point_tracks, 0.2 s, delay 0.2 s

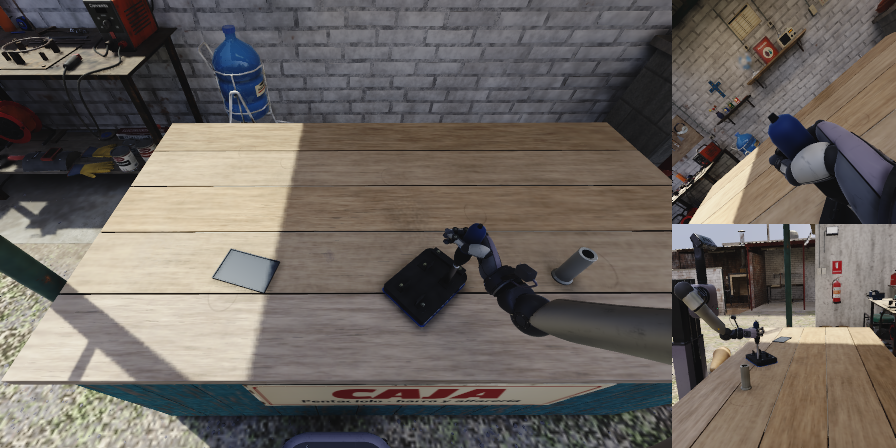R 235 19 602, -87 -39 31, 50 -61 62, 0, tips 12 41 101, 17 38 103, 4 39 102, -10 36 97. Base. Head 0 50. Camera 663, 0 -64 -77
0: (509.1, 257.0, 0.564)
1: (446.9, 235.2, 0.596)
2: (449.4, 229.2, 0.608)
3: (0.012, 0.041, 0.101)
4: (0.017, 0.038, 0.103)
5: (0.004, 0.039, 0.102)
6: (-0.010, 0.036, 0.097)
base: (0.000, 0.000, 0.000)
head: (-0.001, 0.871)

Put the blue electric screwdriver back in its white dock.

0: (529.8, 240.8, 0.524)
1: (462.3, 217.2, 0.556)
2: (464.8, 211.2, 0.568)
3: (0.024, 0.062, 0.088)
4: (0.015, 0.016, 0.089)
5: (0.004, 0.034, 0.099)
6: (-0.009, 0.036, 0.097)
